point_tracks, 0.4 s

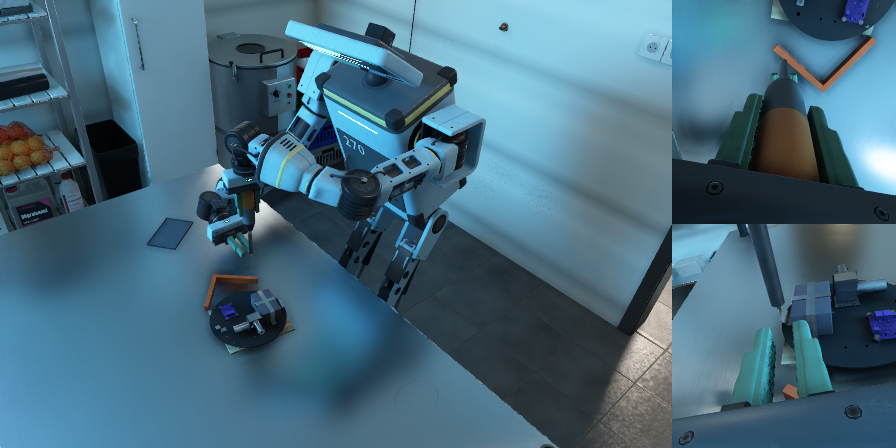R -261 77 1549, 61 63 -48, -77 34 -53, 16. L -232 -39 1428, -4 80 60, -90 24 -38, 34. Base. Camera 1113, 5 -80 -60
0: (223.0, 223.3, 1.606)
1: (249.6, 247.5, 1.559)
2: (238.9, 252.1, 1.540)
10: (244.6, 169.5, 1.356)
11: (237.6, 210.7, 1.418)
12: (257.0, 206.1, 1.438)
base: (0.000, 0.000, 0.000)

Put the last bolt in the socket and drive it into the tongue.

0: (210.9, 199.2, 1.613)
1: (237.1, 222.5, 1.565)
2: (226.3, 226.8, 1.546)
10: (265.0, 185.8, 1.326)
11: (261.7, 225.7, 1.393)
12: (269.3, 224.8, 1.398)
